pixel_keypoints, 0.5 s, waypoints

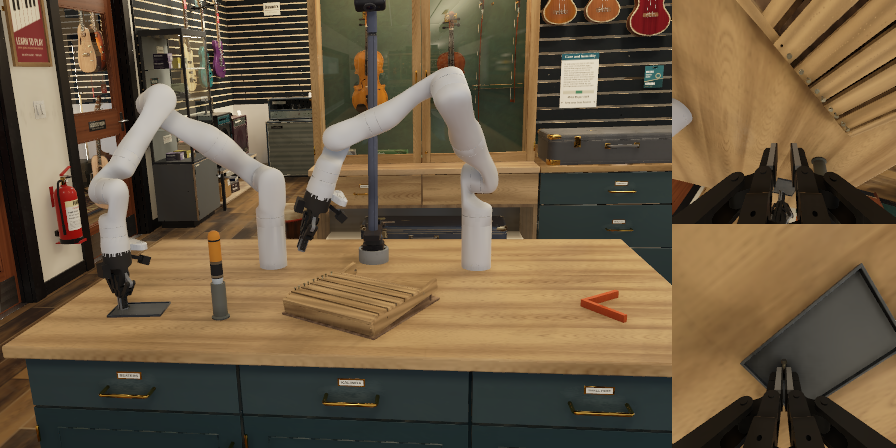R -592 213 1740, 4 97 24, 74 14 -66, 2. L -92 49 1757, -31 91 27, 16 34 -93, 14. Camera 633, -4 -97 -24

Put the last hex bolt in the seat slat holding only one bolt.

R282552500286612499288614502 L474461500453519500456513501
